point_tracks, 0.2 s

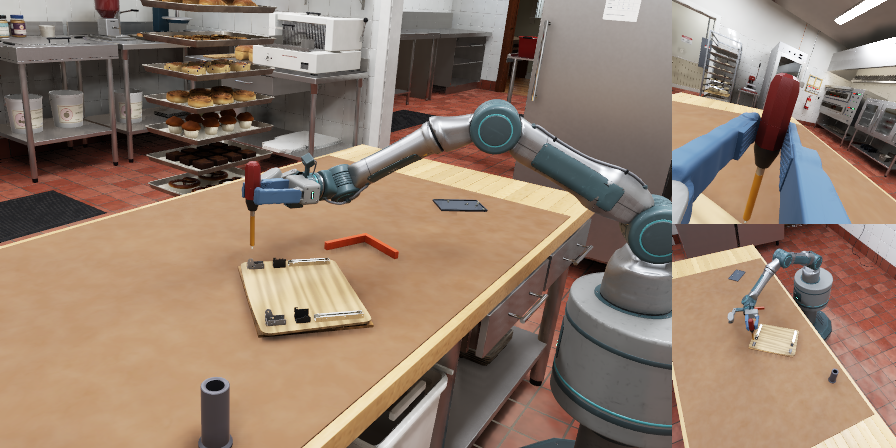R -187 -72 1304, -81 9 -58, -57 -33 75, 30. Base. Camera 609, 7 -93 -36
0: (295.3, 186.4, 1.373)
1: (253.6, 193.2, 1.285)
2: (242.7, 186.3, 1.323)
base: (0.000, 0.000, 0.000)

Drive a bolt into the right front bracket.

0: (293.1, 190.9, 1.374)
1: (247.9, 195.4, 1.297)
2: (243.5, 192.6, 1.312)
